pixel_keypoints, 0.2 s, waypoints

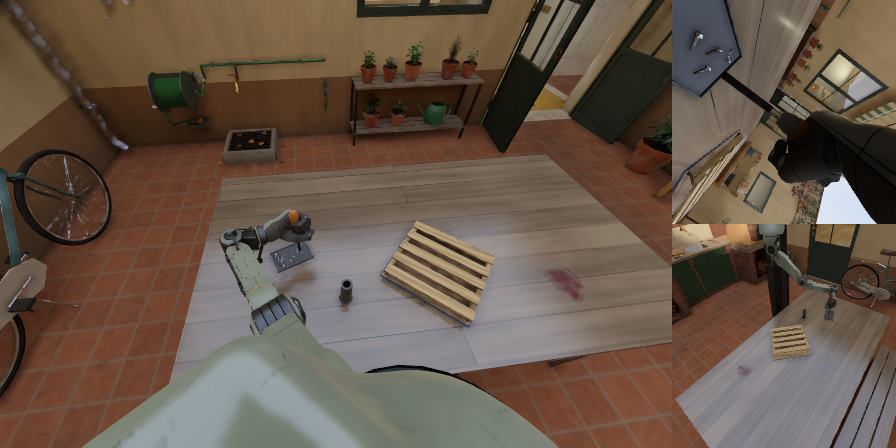R -69 28 857, 98 19 -9, 21 -73 65, 0, tips 44 75 123, 27 48 79, 8 47 78, -13 44 71. Base. Head 50 50. Camera 845, 0 -64 -77

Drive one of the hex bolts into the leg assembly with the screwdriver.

R445503505478516504480509504t499502498i501506491m500508493r499508493 B500500500 E499500
